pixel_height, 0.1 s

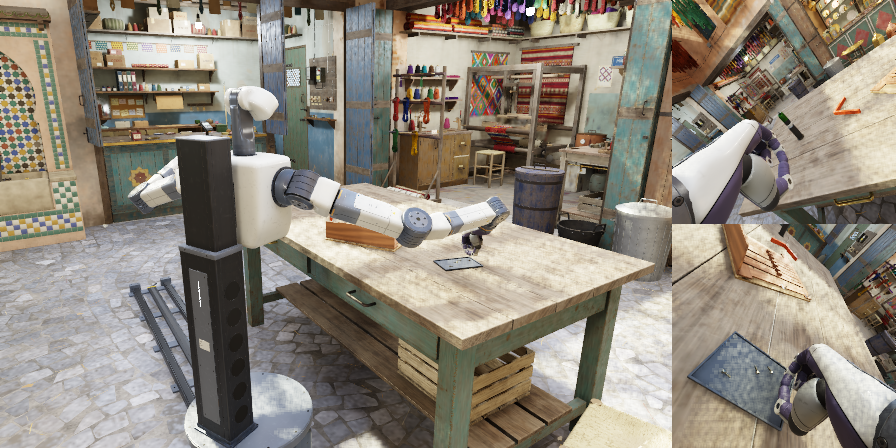R 478 578 1555, 0 100 0, -27 0 96, 0, tips 17 40 106, 19 53 108, 6 43 71, -10 41 63, -21 39 57. L -434 357 2067, 29 91 31, -63 42 -65, 0, tips 18 -40 106, 20 -51 108, 7 -44 64, -10 -42 57, -21 -41 52. Base. Camera 609, 0 28 96, 100 1 0

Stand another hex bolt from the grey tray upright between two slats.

R469253040500500500500t500500499i500498500m500500500r500500500l500500500 L240171252t501496498i500504497m500500500r500500500l501501501 B500500500
